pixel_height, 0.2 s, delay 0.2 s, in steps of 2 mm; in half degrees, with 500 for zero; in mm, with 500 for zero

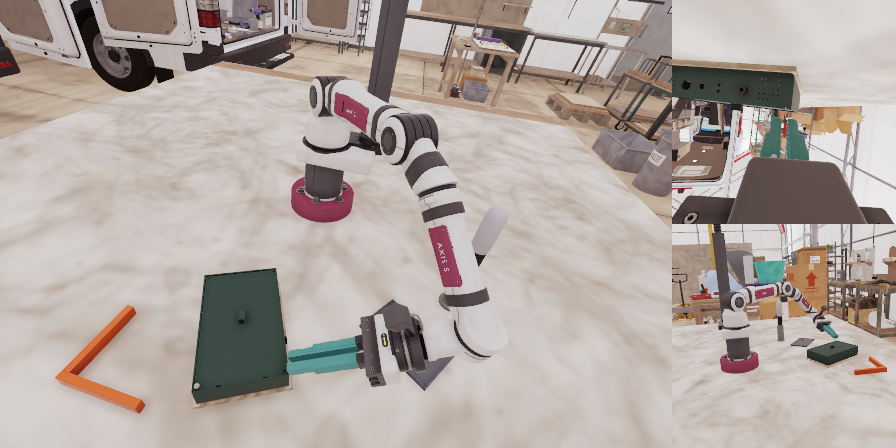R -12 425 219, -93 36 -2, 3 3 -100, 6. Camera 1258, 6 62 78, 99 -10 0

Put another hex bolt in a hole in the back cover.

R288363414500500500494
